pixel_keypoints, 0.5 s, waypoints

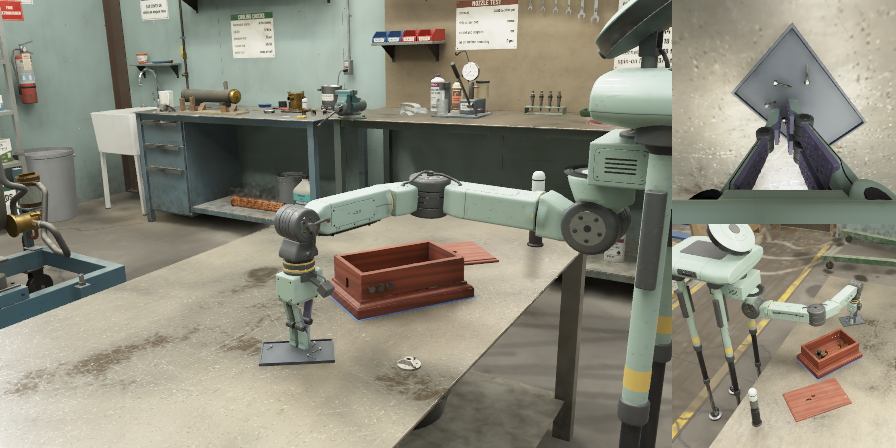R -69 236 1318, 3 97 26, -67 21 -72, 6. Base. Camera 1359, -3 -96 -27

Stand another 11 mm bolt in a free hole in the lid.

R494497602499572595491574605
